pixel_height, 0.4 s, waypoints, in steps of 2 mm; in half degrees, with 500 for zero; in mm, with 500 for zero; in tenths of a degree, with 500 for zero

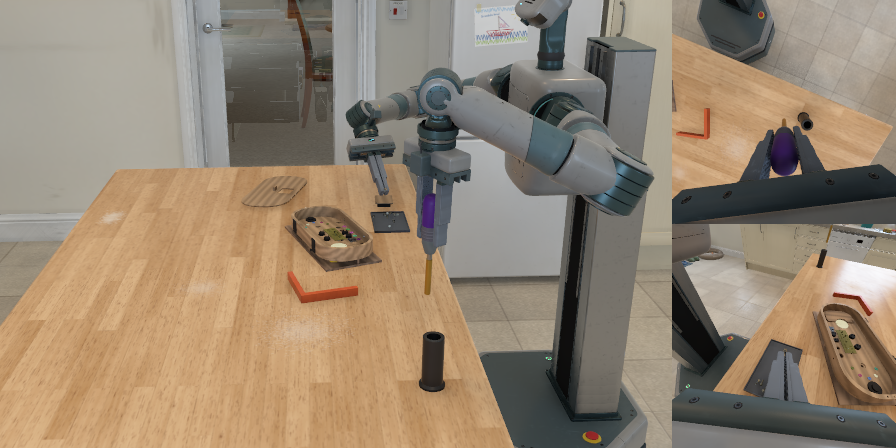R 124 712 2092, 22 63 -75, -96 1 -27, 2. L 166 537 1326, -2 100 4, 54 4 -84, 34. Base. Camera 1562, 0 36 93, 100 1 0

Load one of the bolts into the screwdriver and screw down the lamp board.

R382188426497498501501 L421201514514497503494 B500500500
